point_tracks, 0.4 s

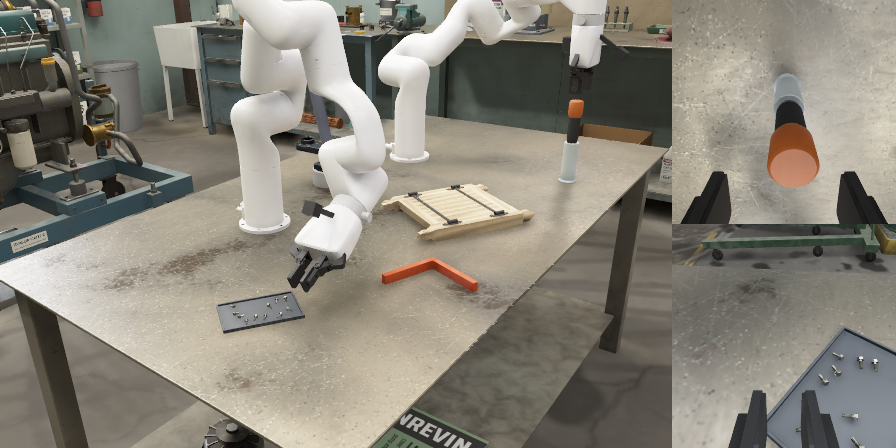R -58 94 1128, -49 71 -51, -83 -20 52, 20. L 648 -371 1636, 3 92 39, -64 32 -70, 62. Camera 596, -3 -92 -39
0: (335.3, 227.7, 1.189)
1: (312.1, 277.0, 1.117)
2: (294.3, 271.8, 1.138)
10: (585.4, 35.8, 1.589)
11: (574.1, 85.4, 1.607)
12: (585.2, 80.4, 1.665)

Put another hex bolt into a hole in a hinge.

0: (321.6, 242.1, 1.175)
1: (292.6, 291.9, 1.106)
2: (276.3, 285.5, 1.130)
